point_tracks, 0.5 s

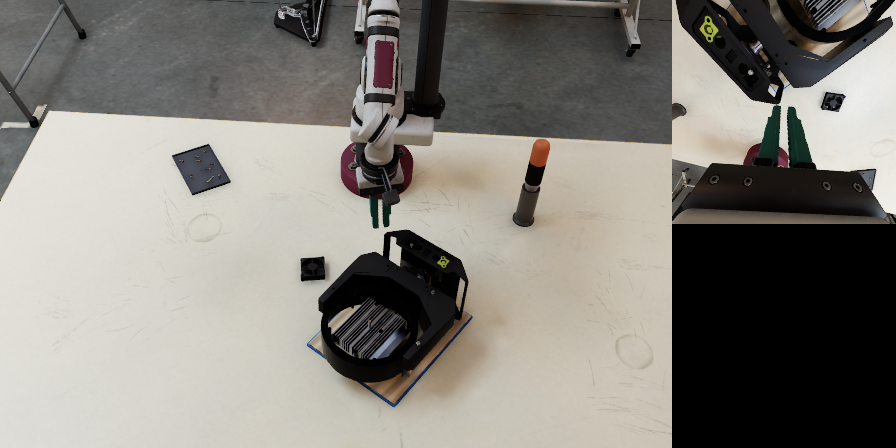R 86 -6 1494, 6 64 76, -99 14 -4, 9. Camera 1267, 0 -68 -73
0: (378.7, 177.1, 1.402)
1: (387.1, 218.9, 1.494)
2: (372.2, 220.9, 1.493)

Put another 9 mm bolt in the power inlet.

0: (322.2, 165.0, 1.465)
1: (336.3, 201.7, 1.562)
2: (321.2, 206.4, 1.559)
